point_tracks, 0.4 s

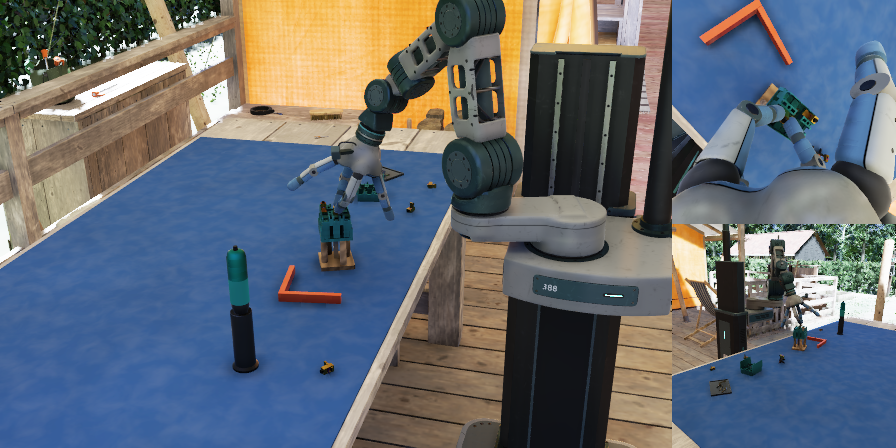R 8 -45 1777, -37 83 42, -7 -47 88, 5, tips 0 -12 158, 111 0 148, 0 12 158, -117 0 145. Base. Camera 823, -3 -92 -40
0: (359.6, 154.8, 1.726)
1: (339.1, 204.9, 1.766)
2: (338.3, 199.8, 1.788)
3: (0.000, -0.012, 0.158)
4: (0.111, 0.000, 0.148)
5: (0.000, 0.012, 0.158)
6: (-0.117, 0.000, 0.145)
base: (0.000, 0.000, 0.000)

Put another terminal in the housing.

0: (350.5, 152.7, 1.722)
1: (338.4, 204.4, 1.768)
2: (337.6, 200.2, 1.785)
3: (0.000, -0.007, 0.156)
5: (0.000, 0.006, 0.155)
